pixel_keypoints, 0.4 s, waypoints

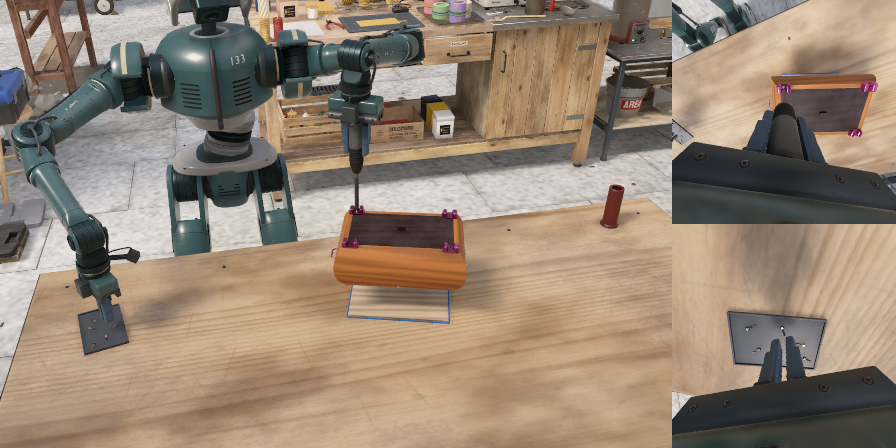R -514 204 1498, 2 85 53, 66 38 -64, 8. L 45 -167 1476, 2 85 52, 93 18 -33, 32. Base. Camera 994, -3 -85 -53

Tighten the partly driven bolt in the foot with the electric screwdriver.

R261569500268629501276639499 L519309501523386504514385497 B500500500
